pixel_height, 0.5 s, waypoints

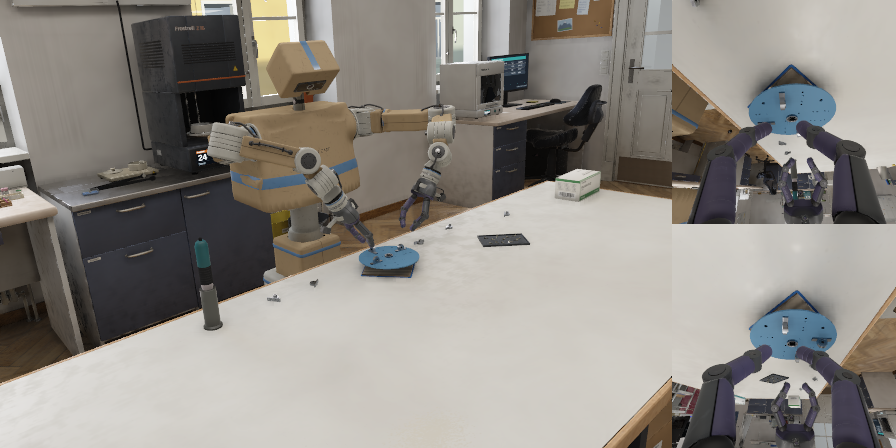R 50 531 1468, 47 84 28, -51 0 86, 28, tips 0 -22 146, 0 22 147. L 187 532 1592, -47 84 -29, 52 -1 -86, 28, tips 0 23 146, 0 -22 146. Base. Camera 643, -2 31 95, 100 7 0

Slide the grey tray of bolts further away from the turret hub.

R362235128500500500501t500499499i500500500 L410218127500500500499i500500500
